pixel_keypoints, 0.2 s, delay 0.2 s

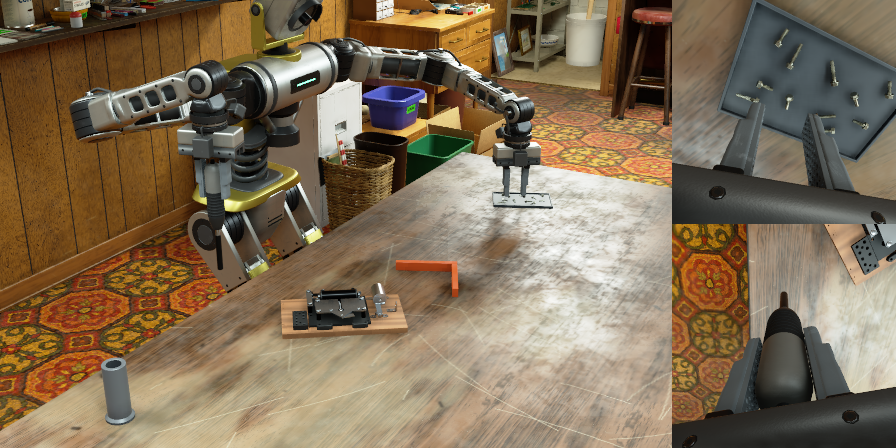R -224 -61 1683, 2 92 38, 96 9 -28, 33. L 454 -84 2315, 2 94 35, 100 -5 6, 32. Base. Camera 853, -2 -92 -38

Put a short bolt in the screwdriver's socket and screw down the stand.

R374355500374448497384449503 L679381500684449500668450500 B500500500
